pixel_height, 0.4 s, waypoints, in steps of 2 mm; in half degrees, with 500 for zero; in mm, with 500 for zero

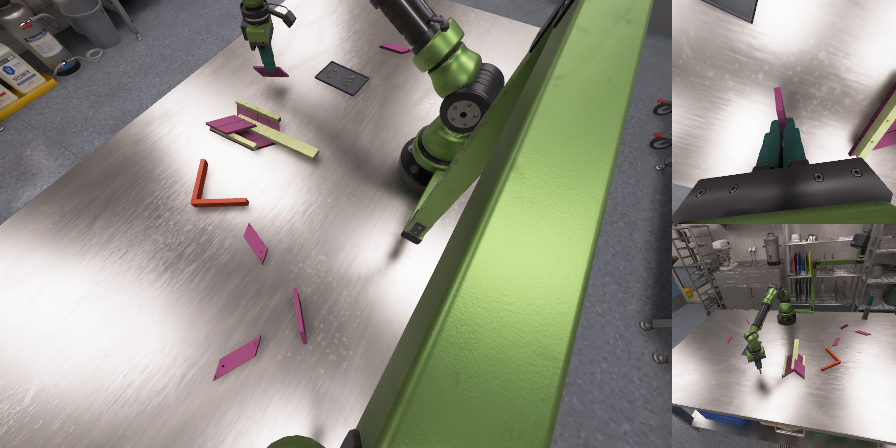R -199 474 726, 0 100 3, -4 3 -100, 7. Camera 1282, 0 92 40, 100 0 0

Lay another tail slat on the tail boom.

R274067418539500499497
